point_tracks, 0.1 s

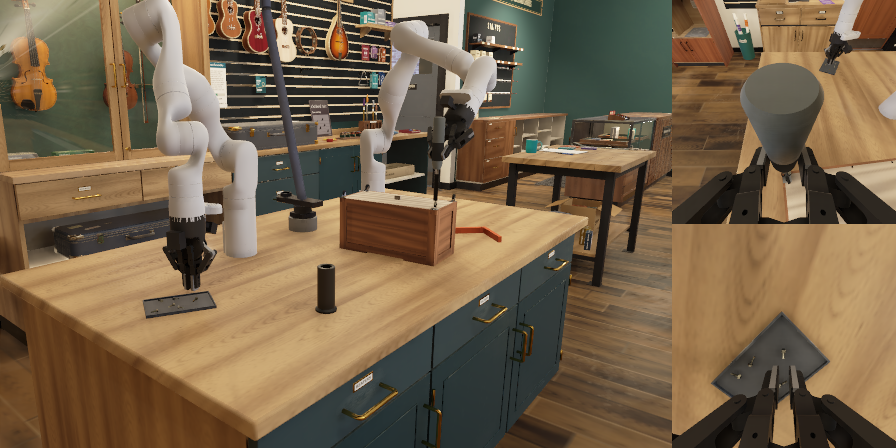R -322 122 1175, -1 97 24, 93 9 -35, 11. L 273 -193 1389, -49 76 -42, -77 -15 62, 30. Camera 464, 1 -97 -24
0: (187.0, 225.3, 1.147)
1: (184.4, 276.7, 1.181)
2: (196.1, 278.5, 1.170)
10: (457.0, 118.4, 1.439)
11: (430.6, 148.8, 1.404)
12: (447.5, 150.1, 1.373)

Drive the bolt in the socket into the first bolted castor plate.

0: (188.1, 228.2, 1.150)
1: (185.2, 279.5, 1.184)
2: (196.8, 281.3, 1.173)
10: (457.1, 118.1, 1.439)
11: (435.6, 148.9, 1.395)
12: (442.4, 149.4, 1.382)
